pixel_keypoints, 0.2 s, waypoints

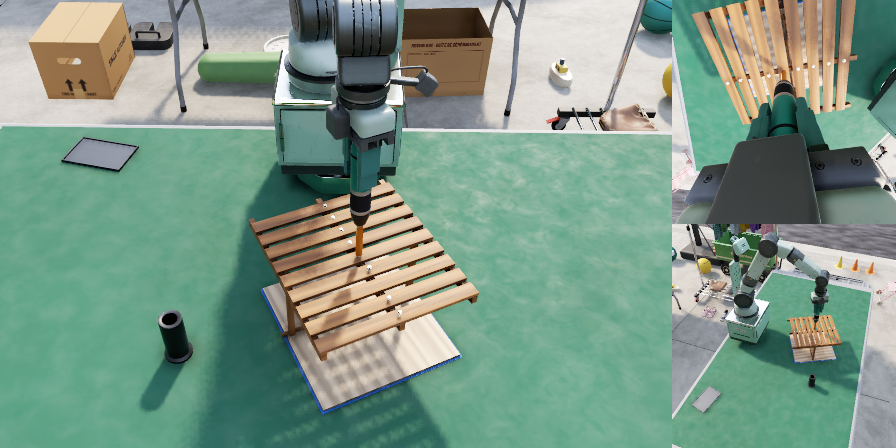R 35 -74 915, 0 73 68, -42 -62 66, 31. Camera 910, 0 -73 -68

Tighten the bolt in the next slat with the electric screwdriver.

R524319505525433516519421493
